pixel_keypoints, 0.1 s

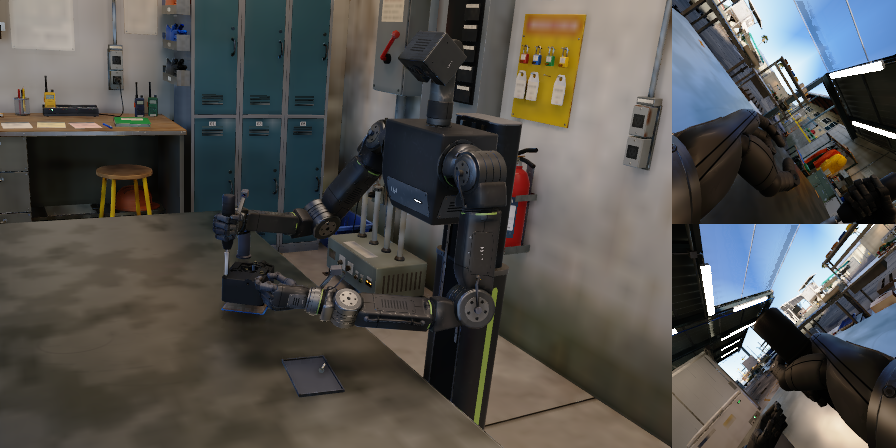R -232 4 1575, 65 19 -74, -75 -3 -66, 0, tips 30 53 86, 17 29 61, 5 28 61, -7 24 58, -17 23 57. L -166 118 1476, -73 -43 53, 64 -16 75, 9, tips 15 -24 90, 15 -55 91, 6 -36 62, -8 -34 55, -18 -33 50. Base. Camera 699, 6 -96 -28

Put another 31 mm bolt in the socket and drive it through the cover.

R378491501407504501400504502t498510494i502510483m500509486r499511484l499511480 L463615500t500499500i500500500m500500500r500500500l500500500 B500500500
